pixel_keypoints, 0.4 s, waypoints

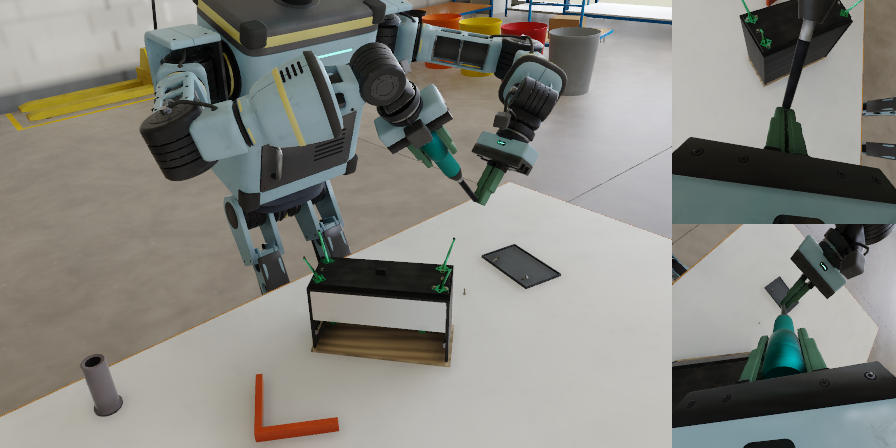R 175 -121 971, 55 46 69, 82 -46 -35, 36. L 279 -51 1095, -46 88 5, -59 -35 73, 2. Base. Camera 716, -7 -88 -48

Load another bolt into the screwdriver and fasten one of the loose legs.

R567329499595396492605387505 L672376500636455504649463497
